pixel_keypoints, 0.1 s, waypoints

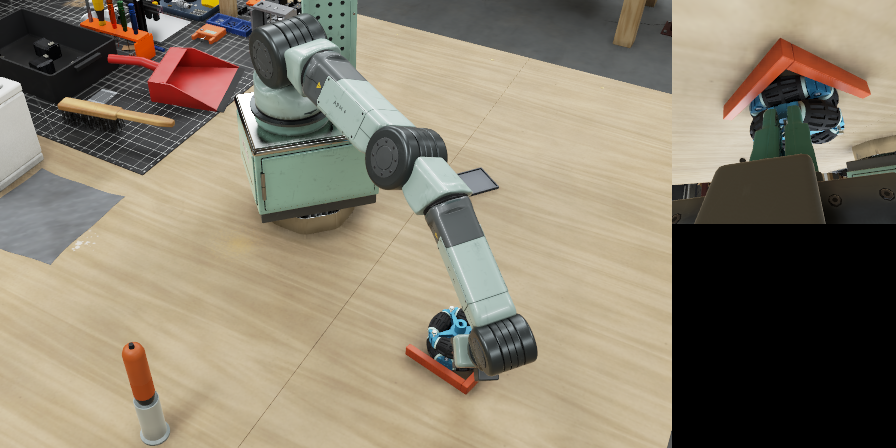R 229 220 1285, -2 23 97, -100 3 -3, 8. Camera 1082, 0 -75 -66

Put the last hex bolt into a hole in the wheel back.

R649685500640693500627694500
